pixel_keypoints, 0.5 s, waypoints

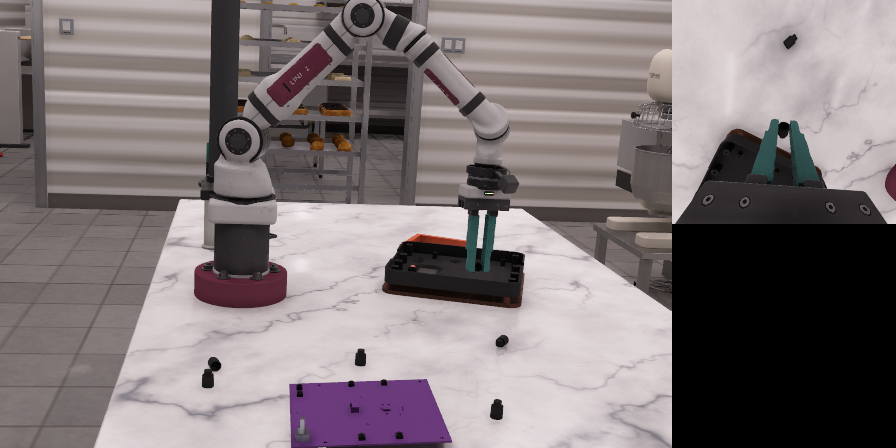R 247 70 1541, -7 98 16, -97 -3 -22, 15. Camera 498, 5 -97 -22

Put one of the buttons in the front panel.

R632456590646544545630542547
